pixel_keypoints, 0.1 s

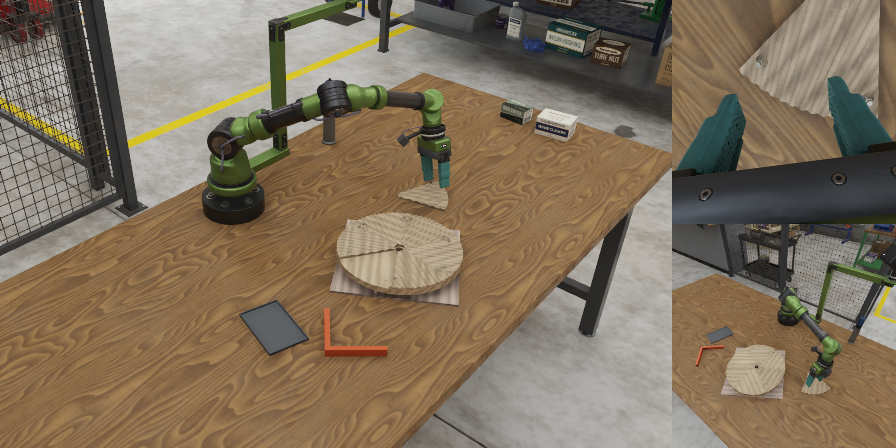R 279 -124 1970, 12 92 38, -45 -29 85, 68. Camera 1079, 2 -82 -57

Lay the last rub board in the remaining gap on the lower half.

R597369498606439502592423502
